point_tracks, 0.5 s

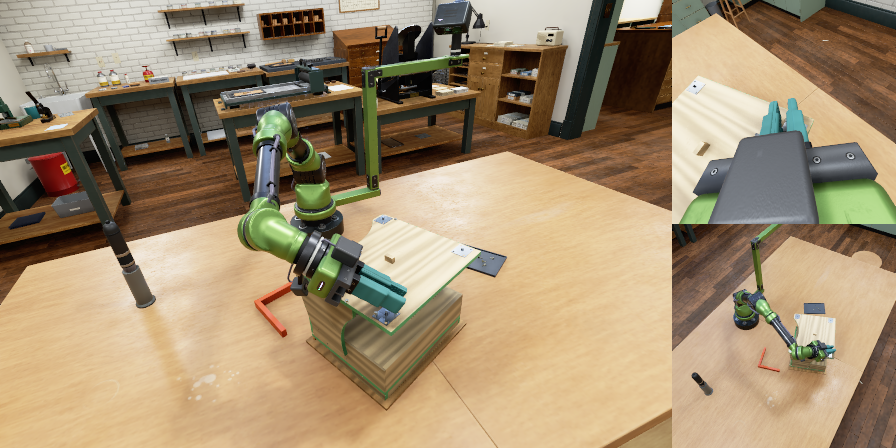R 87 109 518, 89 46 2, -24 51 -83, 12. Camera 1350, -9 -86 -50
0: (321.5, 259.6, 0.516)
1: (395.1, 289.4, 0.531)
2: (392.8, 304.2, 0.505)

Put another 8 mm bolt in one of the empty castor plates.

0: (353.7, 202.2, 0.528)
1: (419.8, 242.0, 0.545)
2: (417.0, 253.9, 0.519)
